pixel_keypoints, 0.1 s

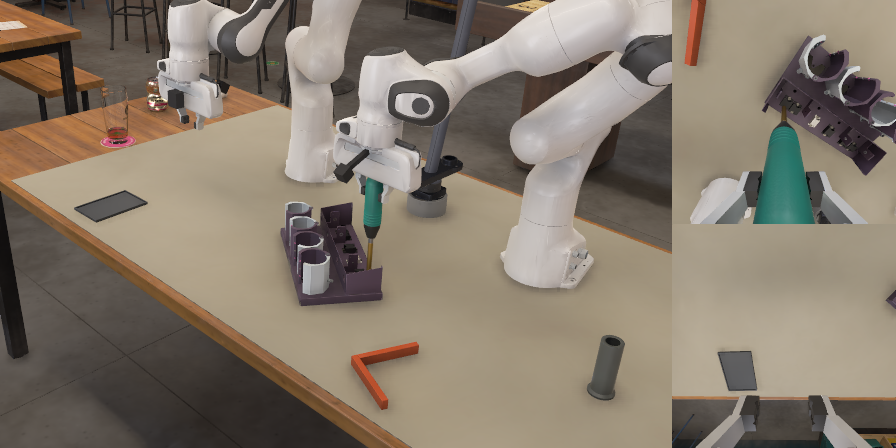R -341 -243 1868, -5 89 46, 72 35 -60, 40. L 75 -62 1562, -5 89 45, -72 -35 61, 36. Camera 888, 4 -89 -46

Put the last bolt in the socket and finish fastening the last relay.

R354272500 L541367501529447499546458503
